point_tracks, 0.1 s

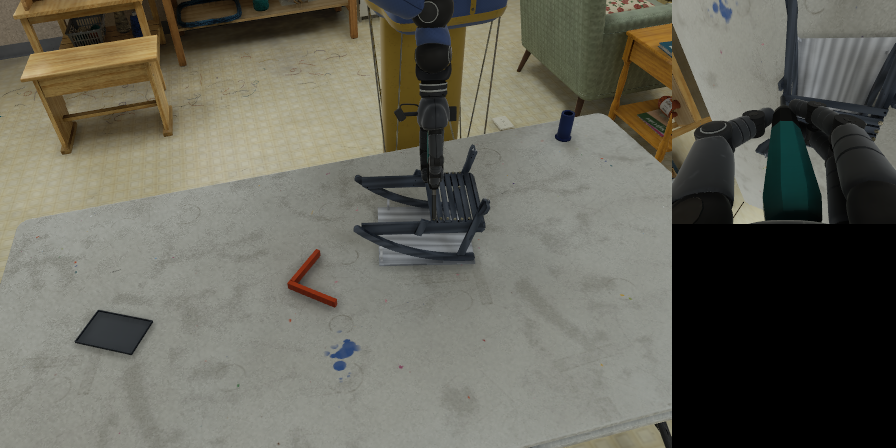R 222 -111 1321, 6 94 33, 6 -33 94, 17, tips 0 -23 176, 15 15 177, -15 18 177. Base. Camera 1038, -7 -75 -66
0: (432.4, 121.2, 1.282)
1: (433.3, 176.1, 1.304)
2: (431.7, 172.0, 1.339)
3: (0.000, -0.023, 0.176)
4: (0.015, 0.015, 0.177)
5: (-0.015, 0.018, 0.177)
base: (0.000, 0.000, 0.000)

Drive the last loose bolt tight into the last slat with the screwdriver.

0: (430.1, 119.1, 1.317)
1: (432.0, 172.4, 1.327)
2: (431.1, 171.5, 1.349)
3: (0.000, -0.002, 0.167)
4: (0.015, 0.000, 0.171)
5: (-0.015, 0.002, 0.170)
